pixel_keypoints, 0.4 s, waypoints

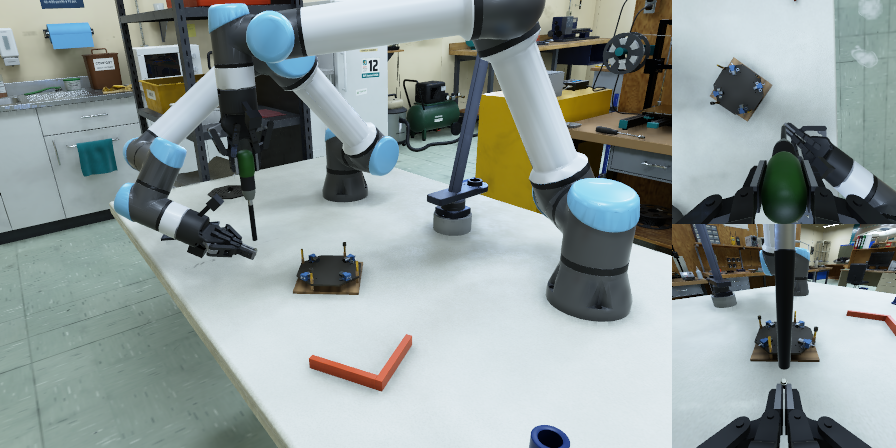R -204 60 1106, 91 40 6, -11 39 -92, 2. L -189 -131 1023, 4 92 38, -88 22 -43, 36. Camera 1295, -5 -92 -38

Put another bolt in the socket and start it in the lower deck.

R359506500410536497408540503 L403326505399415507420410503
